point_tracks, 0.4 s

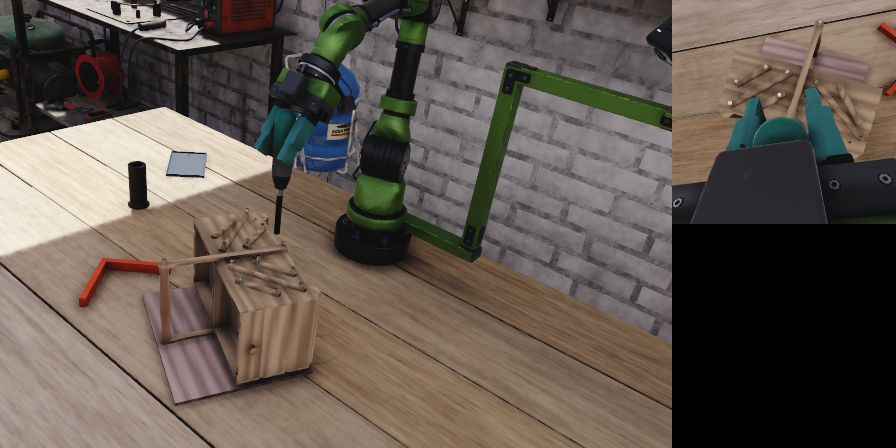R -93 -113 942, -47 88 -6, -77 -38 50, 37. Camera 708, 12 -87 -49
0: (311.4, 81.9, 0.949)
1: (288.0, 155.7, 0.928)
2: (261.0, 143.6, 0.956)

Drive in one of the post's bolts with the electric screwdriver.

0: (319.0, 85.8, 0.943)
1: (293.2, 159.1, 0.924)
2: (270.6, 149.0, 0.948)
